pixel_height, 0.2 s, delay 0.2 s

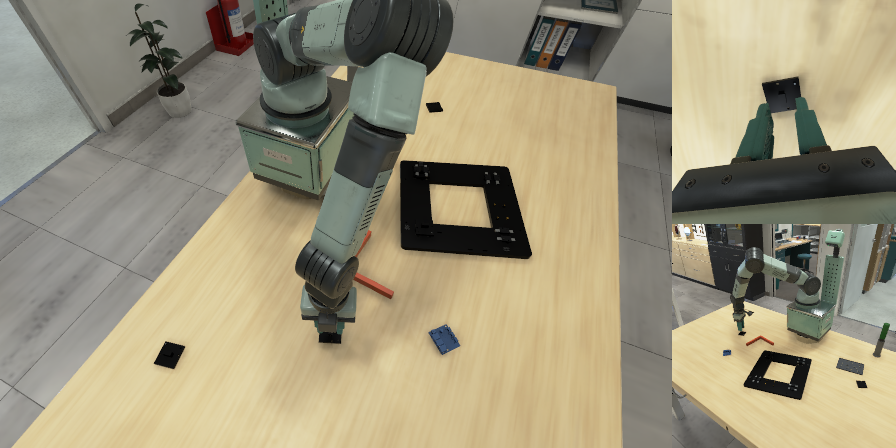R -18 692 282, 0 100 0, 100 0 -6, 28. Camera 743, -1 79 61, 100 1 0

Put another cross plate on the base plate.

R329329026
